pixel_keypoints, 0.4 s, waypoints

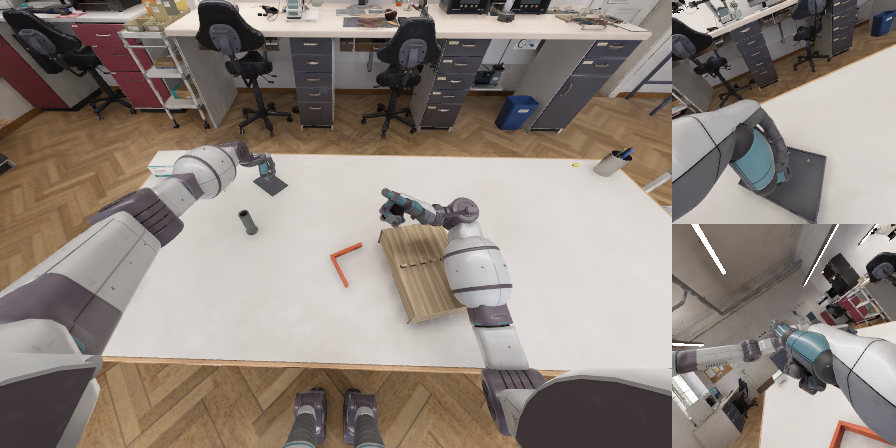R 120 10 610, -77 59 -24, -63 -76 17, 0, tips 86 116 98, 31 47 92, 7 37 76. L -301 -221 1062, 22 61 76, -5 78 -62, 0, tips 24 -50 133, 28 -66 135, 9 -56 79. Base. Camera 763, 0 -59 -81

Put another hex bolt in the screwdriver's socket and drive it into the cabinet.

R573467498545508499540500499t497502501i500500495m501504497 L430400459446434443448430444t501497498i500503499m500500500 B500500500
